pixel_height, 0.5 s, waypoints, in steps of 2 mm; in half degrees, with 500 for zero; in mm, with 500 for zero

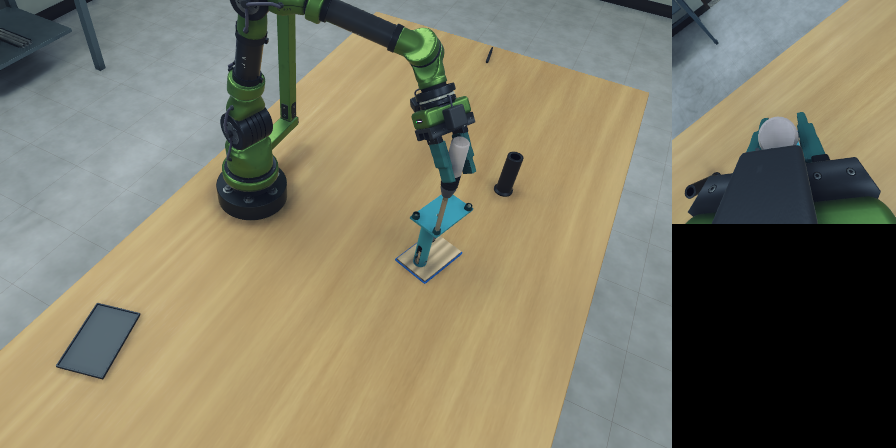R 247 647 732, 35 76 -54, -85 2 -52, 37. Camera 1724, 3 74 68, 100 -4 0

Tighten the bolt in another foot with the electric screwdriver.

R456171536500500500490
